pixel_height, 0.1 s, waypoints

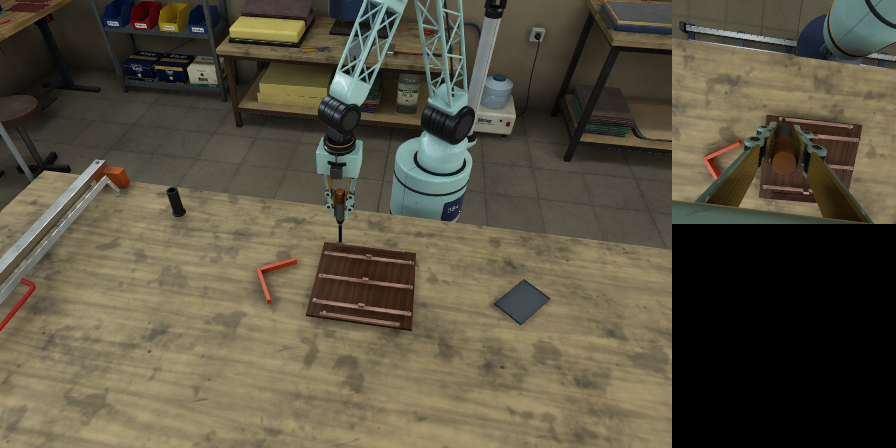R 10 951 1029, 1 100 0, 98 -1 -19, 30. Base. Camera 1120, 0 70 71, 100 0 0

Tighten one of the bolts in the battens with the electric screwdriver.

R339209170501500500470 B500500500
